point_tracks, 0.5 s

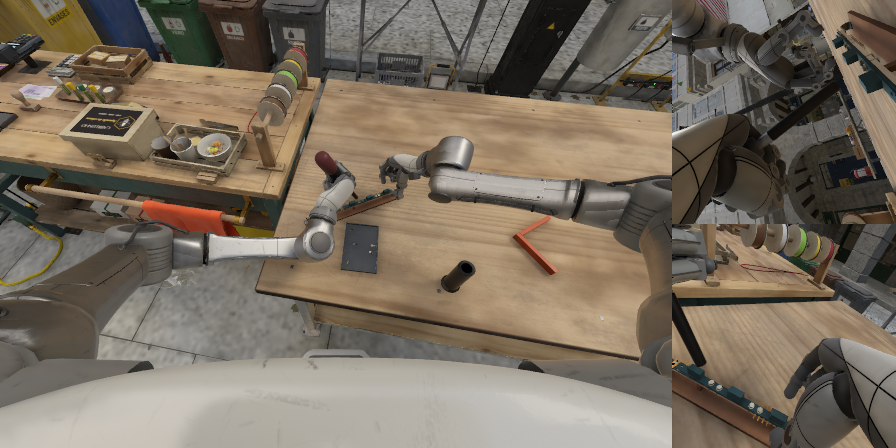R 154 -105 807, -23 60 76, -43 -77 48, 21, tips 15 25 122, 17 77 123, 6 47 80, -11 44 71. L -16 -154 720, -34 -78 53, -88 46 12, 0, tips 24 -69 112, 22 -45 68, 6 -43 69, -11 -41 63. Base. Head 0 58. Camera 682, 0 -53 -85
0: (403.6, 155.8, 0.715)
1: (390.3, 192.6, 0.797)
2: (383.1, 182.9, 0.816)
3: (0.015, 0.025, 0.122)
4: (0.017, 0.077, 0.123)
5: (0.006, 0.047, 0.080)
6: (-0.011, 0.044, 0.071)
10: (344.8, 197.9, 0.656)
11: (325.6, 166.9, 0.721)
12: (332.2, 163.2, 0.719)
13: (0.024, -0.069, 0.112)
14: (0.022, -0.045, 0.068)
15: (0.006, -0.043, 0.069)
16: (-0.011, -0.041, 0.063)
base: (0.000, 0.000, 0.000)
head: (0.000, 1.013)

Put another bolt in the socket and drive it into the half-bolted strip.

0: (395.6, 159.0, 0.668)
1: (388.8, 196.5, 0.755)
2: (379.3, 191.9, 0.763)
3: (0.016, 0.034, 0.122)
4: (0.018, 0.067, 0.123)
6: (-0.011, 0.044, 0.070)
10: (311.4, 194.2, 0.597)
11: (300.4, 168.9, 0.685)
12: (307.0, 164.7, 0.681)
13: (0.024, -0.071, 0.111)
14: (0.022, -0.045, 0.067)
15: (0.006, -0.047, 0.068)
16: (-0.011, -0.042, 0.061)
